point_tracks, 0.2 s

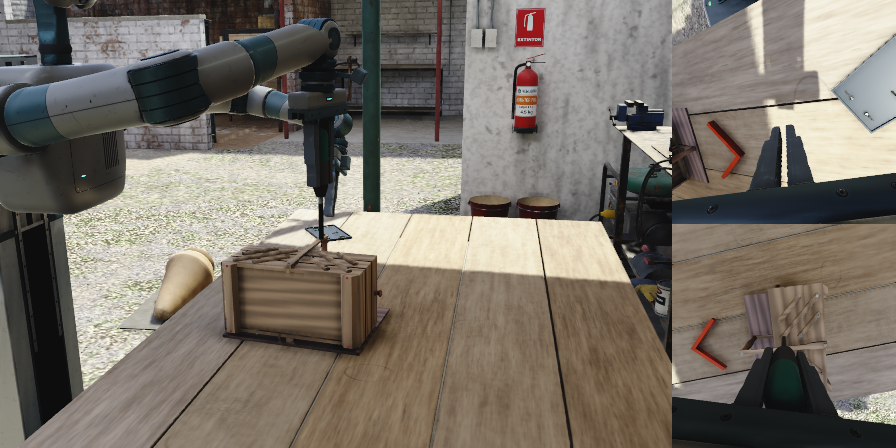R -31 -87 1312, 1 96 27, -55 23 -80, 32. L -19 -33 1877, -9 98 -17, 27 19 95, 7. Base. Camera 1329, -2 -96 -26
0: (317.6, 114.6, 1.280)
1: (326.6, 175.3, 1.333)
2: (311.0, 180.1, 1.291)
10: (332.1, 168.6, 1.897)
11: (329.5, 212.0, 1.890)
12: (326.8, 209.9, 1.864)
base: (0.000, 0.000, 0.000)

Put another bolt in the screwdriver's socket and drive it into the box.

0: (317.6, 114.1, 1.280)
1: (325.2, 175.2, 1.328)
2: (312.5, 179.1, 1.294)
10: (332.3, 167.1, 1.941)
11: (330.4, 209.2, 1.962)
12: (330.8, 209.6, 1.934)
